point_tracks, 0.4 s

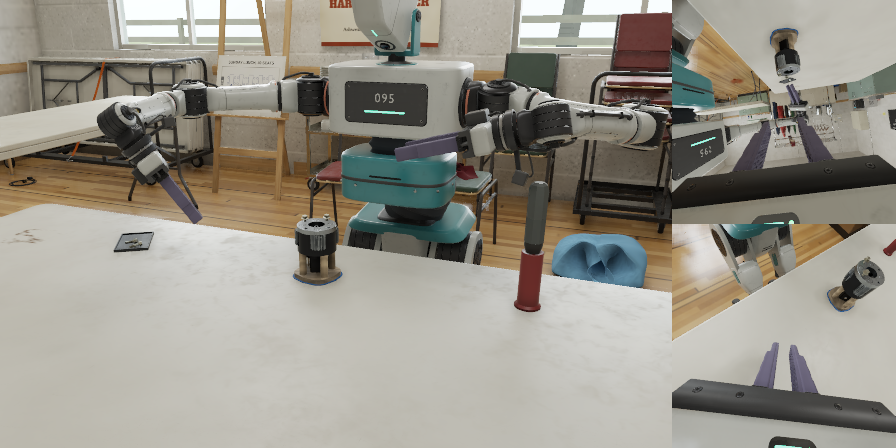R -314 -18 1342, 56 76 32, 28 19 -94, 20. L 134 -137 1125, -87 12 48, -43 30 -85, 50. Base. Camera 515, -1 -94 -33
0: (158.7, 172.1, 1.304)
1: (193.2, 213.2, 1.361)
2: (194.4, 216.4, 1.324)
10: (469.5, 137.6, 1.067)
11: (400.4, 153.6, 1.095)
12: (412.7, 146.1, 1.155)
base: (0.000, 0.000, 0.000)

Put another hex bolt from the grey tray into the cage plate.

0: (140.5, 171.8, 1.342)
1: (161.5, 217.9, 1.402)
2: (163.4, 221.7, 1.365)
10: (469.5, 137.7, 1.067)
11: (400.4, 153.6, 1.095)
12: (412.7, 146.1, 1.155)
